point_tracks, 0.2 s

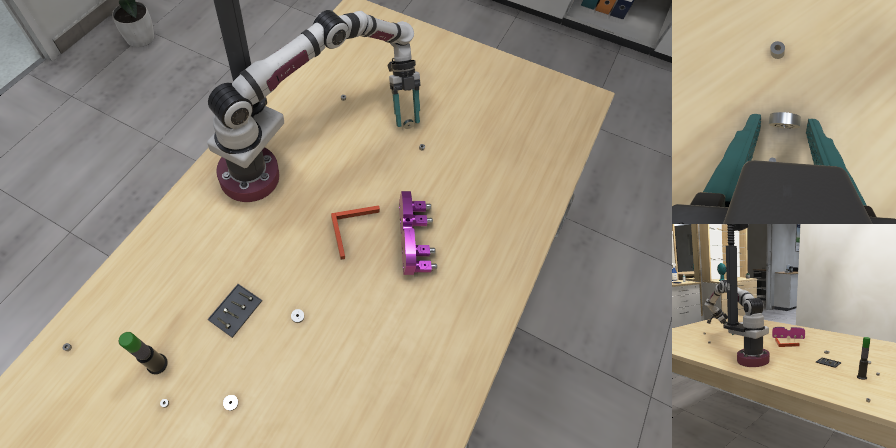R 216 -310 1487, 14 89 44, -97 22 -12, 46. Camera 1158, 0 -50 -87
0: (403.7, 79.2, 1.435)
1: (417.4, 117.6, 1.491)
2: (396.5, 121.8, 1.483)

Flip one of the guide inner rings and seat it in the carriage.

0: (404.3, 78.1, 1.429)
1: (417.7, 116.6, 1.487)
2: (396.7, 120.8, 1.479)
